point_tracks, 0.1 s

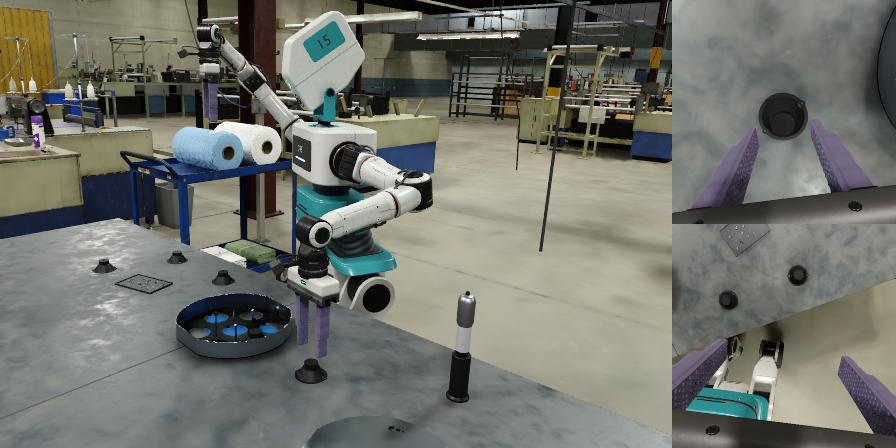R -413 -355 1787, -3 96 26, -34 -26 90, 128. L -53 266 1192, -3 97 26, -61 -22 76, 60. Base. Camera 1409, 3 -96 -27
0: (208.7, 77.7, 1.755)
1: (212.8, 117.2, 1.720)
2: (206.9, 113.6, 1.854)
10: (311.6, 292.9, 1.161)
11: (300.5, 337.0, 1.222)
12: (321.4, 351.1, 1.161)
base: (0.000, 0.000, 0.000)

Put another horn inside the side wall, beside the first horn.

0: (208.6, 77.7, 1.755)
1: (212.8, 117.2, 1.720)
2: (206.9, 113.6, 1.854)
10: (311.2, 299.5, 1.164)
11: (300.1, 343.2, 1.225)
12: (321.0, 357.5, 1.164)
